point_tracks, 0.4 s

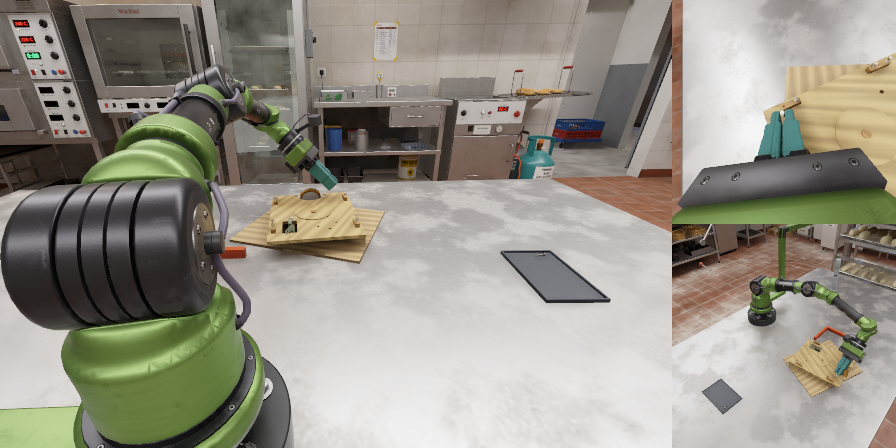R -14 -105 789, 70 67 23, -12 43 -89, 6. Camera 314, -1 -90 -43
0: (294.9, 147.0, 0.761)
1: (330.2, 180.0, 0.801)
2: (328.8, 183.2, 0.777)

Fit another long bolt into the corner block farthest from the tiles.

0: (299.1, 148.0, 0.761)
1: (334.2, 181.1, 0.799)
2: (333.0, 184.1, 0.778)
